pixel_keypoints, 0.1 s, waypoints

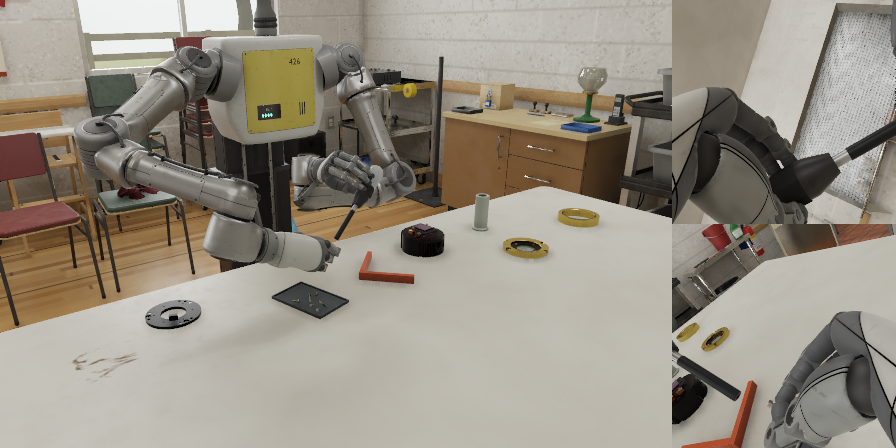R -26 56 1126, 30 14 94, 93 18 -32, 0, tips 19 45 122, 20 56 123, 7 48 68, -11 47 60. L 61 -78 1207, 79 47 -39, 16 45 88, 27, tips 15 -28 134, 25 -70 135, 7 -71 135, -11 -71 131. Base. Camera 583, -2 -94 -35

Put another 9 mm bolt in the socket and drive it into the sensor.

R463532497484536496492538495t500507497i501494497m500500500r500499500 L484411500528451495525440505t495469489i498517494m499508496r500505499 B500501500
